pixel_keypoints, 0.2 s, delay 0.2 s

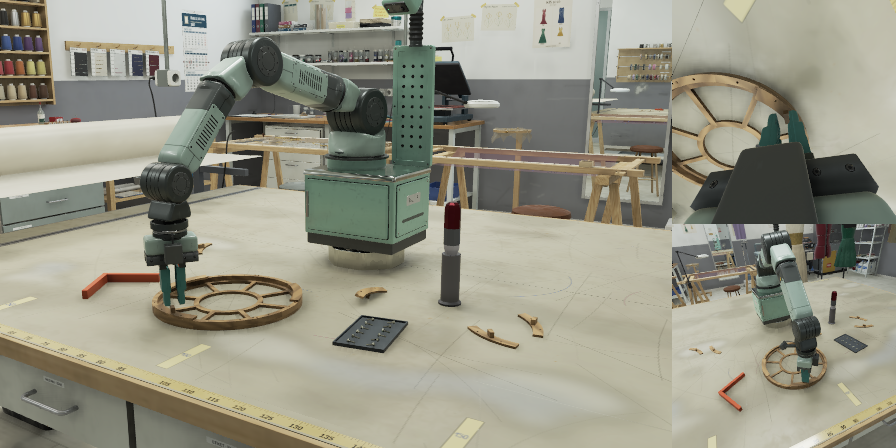R -311 141 1286, 0 98 22, -93 8 -35, 16. Camera 465, 0 -98 -22

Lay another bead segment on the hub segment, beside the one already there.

R378495488392586488370589488
